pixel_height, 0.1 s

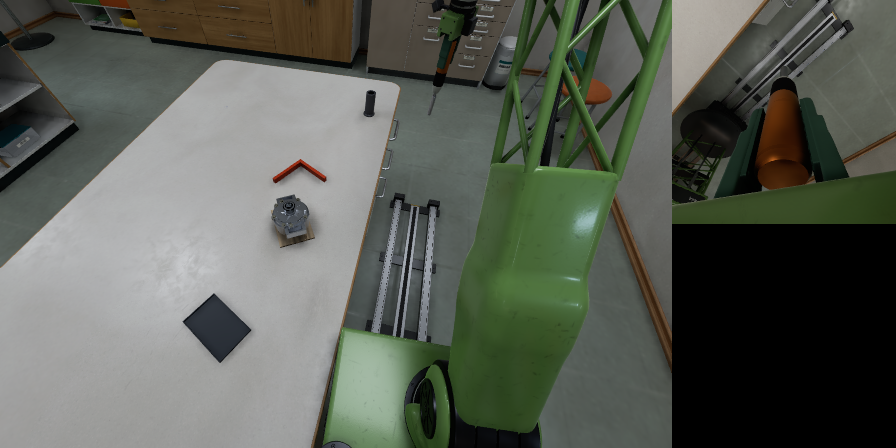R 320 415 865, -1 100 1, 68 0 74, 32. Base. Head 10 55. Camera 724, 0 82 57, 100 0 0

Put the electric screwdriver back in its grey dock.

R431060305500500500469 B500500500
